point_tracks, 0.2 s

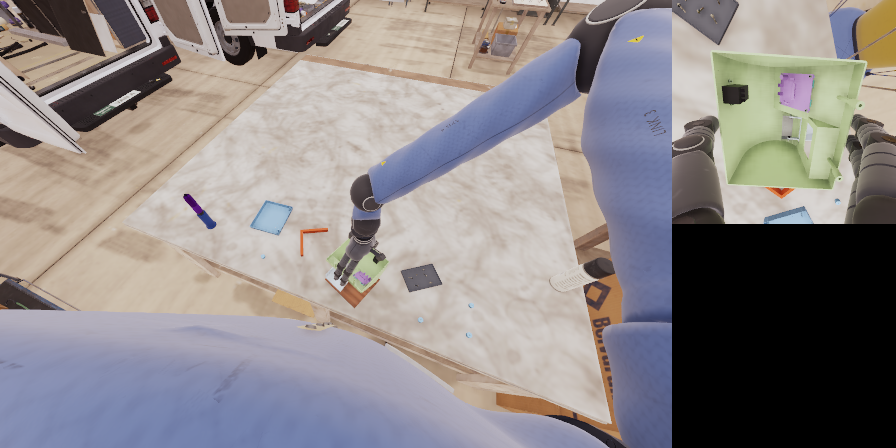R 80 136 818, 0 54 84, -70 60 -39, 152, tips 0 -97 174, 15 95 175, -15 95 175. Base. Head 21 57. Camera 928, 0 -55 -84
0: (359.9, 245.1, 0.717)
1: (372.0, 245.2, 0.851)
2: (340.7, 276.7, 0.784)
3: (0.000, -0.097, 0.174)
4: (0.015, 0.095, 0.175)
5: (-0.015, 0.095, 0.175)
base: (0.000, 0.000, 0.000)
head: (0.375, 0.988)

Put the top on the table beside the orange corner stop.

0: (359.9, 245.1, 0.717)
1: (371.1, 245.9, 0.849)
2: (341.5, 275.7, 0.786)
3: (0.000, -0.082, 0.177)
4: (0.015, 0.083, 0.178)
5: (-0.015, 0.083, 0.178)
